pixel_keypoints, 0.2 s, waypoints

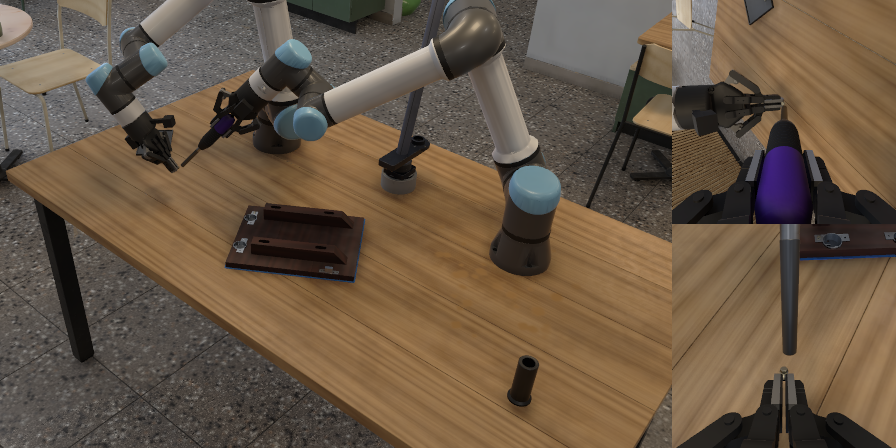R -442 -161 1910, 53 74 42, -17 58 -80, 2. L -284 -248 1810, -69 52 51, 71 64 30, 32. Camera 1866, 4 -81 -59

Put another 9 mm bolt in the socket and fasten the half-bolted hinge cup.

R305354499335405497334409501 L417308500394360499381343500
